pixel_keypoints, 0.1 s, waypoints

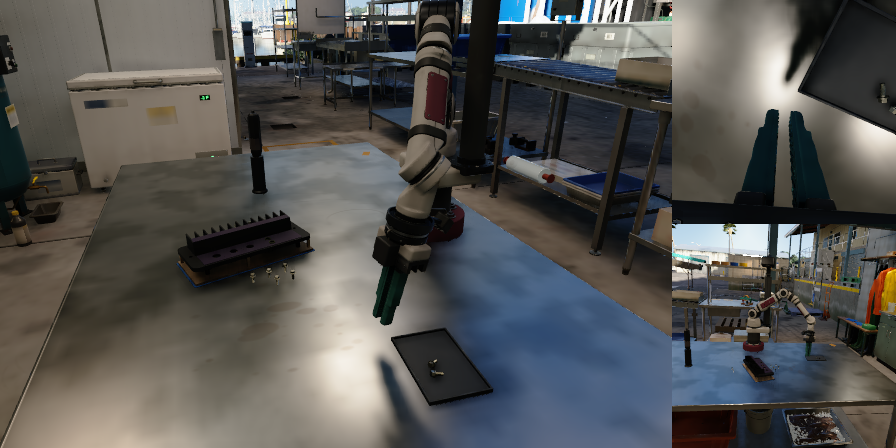R 75 142 745, -19 90 39, 52 43 -74, 10. Camera 480, -2 -92 -40

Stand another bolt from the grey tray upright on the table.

R587546452568643456586659454
